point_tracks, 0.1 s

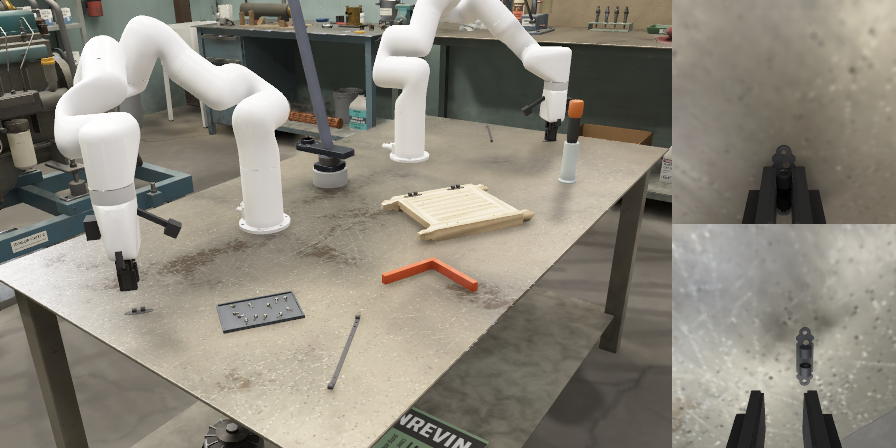R -385 93 1144, 3 92 39, 20 38 -90, 22. L 730 -309 2099, 3 92 39, -10 -39 92, 9. Camera 596, -3 -92 -39
0: (115.9, 213.3, 1.097)
1: (128.3, 268.2, 1.163)
2: (125.8, 278.5, 1.125)
10: (553.6, 96.9, 2.052)
11: (548.1, 131.1, 2.112)
12: (551.6, 133.2, 2.086)

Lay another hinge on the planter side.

0: (115.9, 213.2, 1.097)
1: (128.3, 268.2, 1.163)
2: (125.8, 278.5, 1.125)
10: (553.3, 93.1, 2.041)
11: (548.4, 127.9, 2.097)
12: (550.8, 129.4, 2.079)
